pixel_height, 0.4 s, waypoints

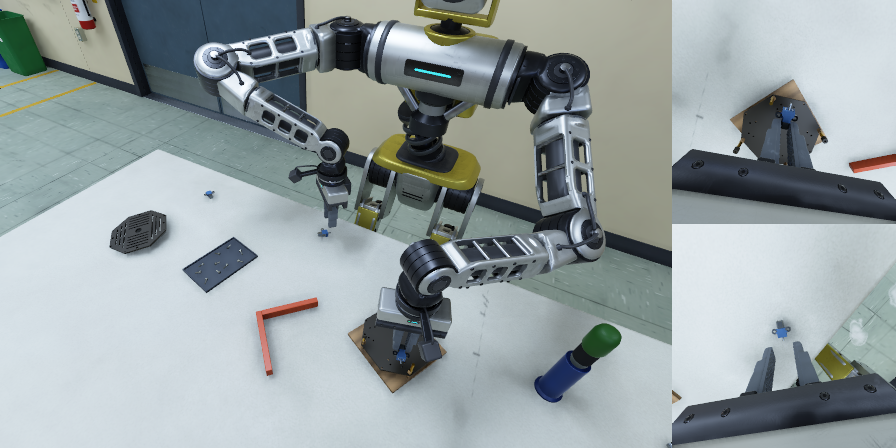R 8 601 668, 0 100 0, -29 0 96, 26. L 141 579 315, 0 100 -1, -98 0 19, 11. Base. Camera 658, 3 68 73, 100 -4 0

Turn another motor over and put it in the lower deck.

R329218053500500500500 L402342079500500500489 B500500500
